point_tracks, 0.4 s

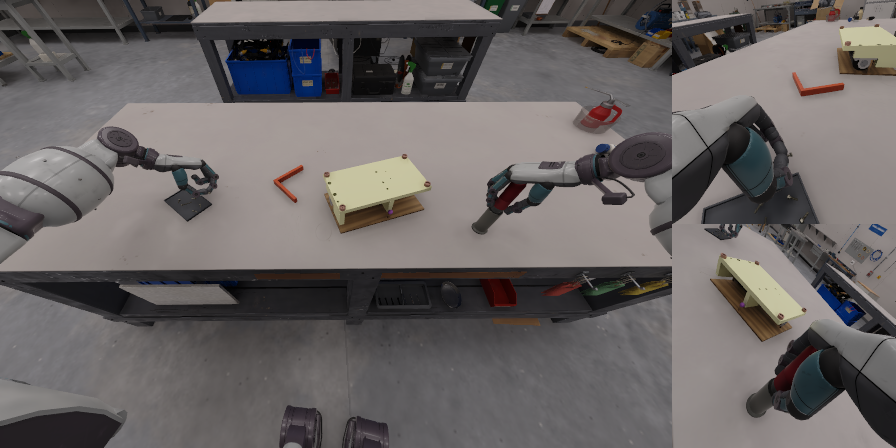R 468 -56 631, -5 56 83, -70 -61 37, 24, tips 21 35 153, 34 79 155, 9 79 154. L -440 -108 777, 32 76 57, -65 61 -45, 0, tips 24 -49 133, 28 -64 135, 9 -55 82. Base. Head 8 54. Camera 598, 0 -59 -81
0: (534.6, 171.1, 0.532)
1: (508.6, 207.5, 0.623)
2: (493.5, 198.5, 0.639)
3: (0.021, 0.035, 0.153)
4: (0.034, 0.079, 0.155)
5: (0.009, 0.079, 0.154)
10: (183.8, 160.2, 0.709)
11: (205.5, 193.5, 0.773)
12: (210.7, 190.4, 0.782)
13: (0.024, -0.049, 0.133)
14: (0.028, -0.064, 0.135)
15: (0.009, -0.055, 0.082)
base: (0.000, 0.000, 0.000)
head: (0.140, 0.942)

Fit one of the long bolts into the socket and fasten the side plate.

0: (534.3, 171.8, 0.533)
1: (505.9, 206.4, 0.628)
2: (496.0, 200.6, 0.638)
3: (0.025, 0.061, 0.145)
4: (0.032, 0.063, 0.150)
5: (0.008, 0.068, 0.149)
10: (188.5, 166.8, 0.713)
11: (218.3, 195.4, 0.766)
12: (222.1, 191.5, 0.777)
13: (0.025, -0.051, 0.131)
14: (0.029, -0.062, 0.134)
head: (0.138, 0.942)
